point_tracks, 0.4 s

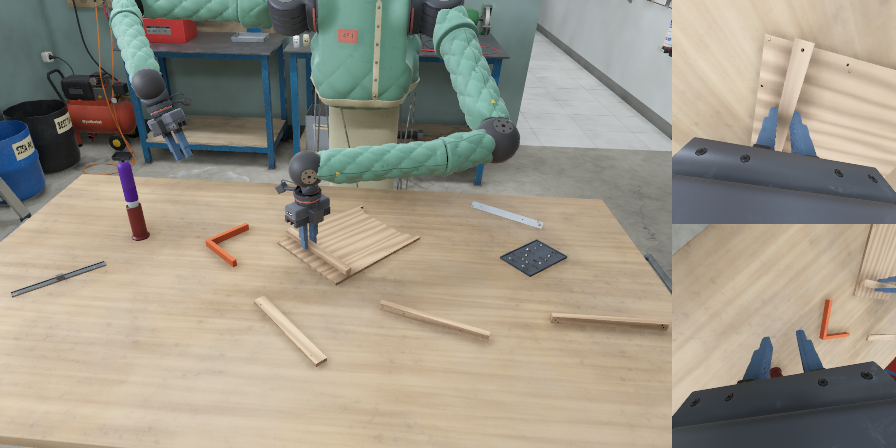R -439 -199 1435, 36 88 31, 79 -11 -60, 34. L -71 46 1307, -1 85 53, 75 -35 56, 18. Base. Camera 760, 0 -85 -53
0: (162.7, 114.0, 1.398)
1: (176.5, 155.4, 1.452)
2: (188.0, 151.8, 1.419)
10: (306.6, 200.5, 1.243)
11: (313.4, 237.8, 1.318)
12: (302.0, 243.1, 1.296)
base: (0.000, 0.000, 0.000)

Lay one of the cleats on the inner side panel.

0: (188.0, 126.5, 1.340)
1: (189.3, 166.2, 1.412)
2: (203.6, 169.3, 1.387)
10: (306.5, 200.6, 1.243)
11: (310.7, 239.1, 1.313)
12: (304.5, 242.0, 1.301)
base: (0.000, 0.000, -0.001)
